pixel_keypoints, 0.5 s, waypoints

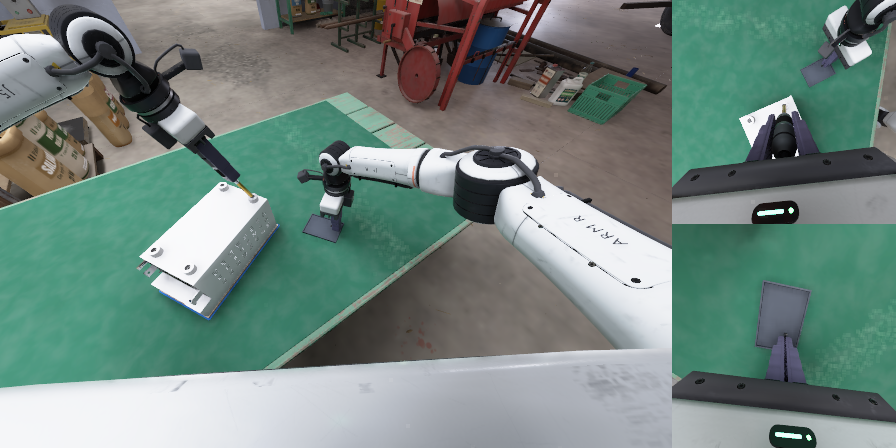R 2 6 707, 0 59 81, 31 -77 56, 2. L -244 -119 504, 18 39 90, 77 52 -38, 30. Base. Camera 592, 0 -59 -81

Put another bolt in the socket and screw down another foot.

R500463501500504505501500498 L350360504395424514389418492 B500500500
